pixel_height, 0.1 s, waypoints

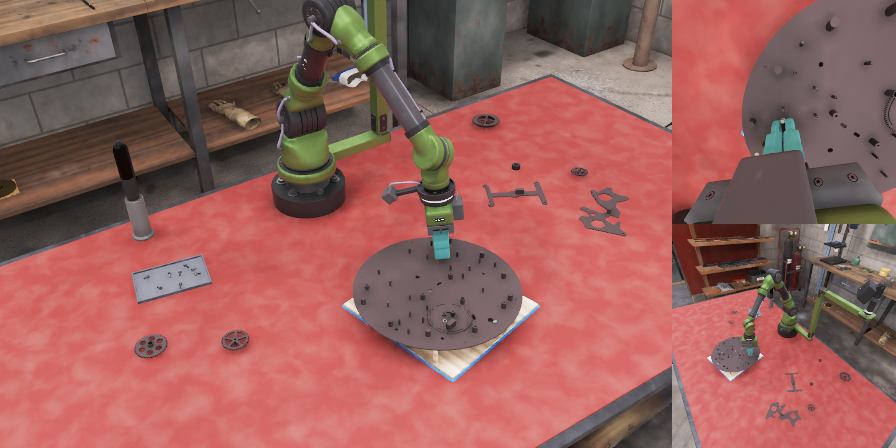R 154 863 1076, 10 100 -1, -3 -1 -100, 6. Camera 917, -4 59 81, 100 6 0

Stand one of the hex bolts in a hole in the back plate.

R440249054501500501509
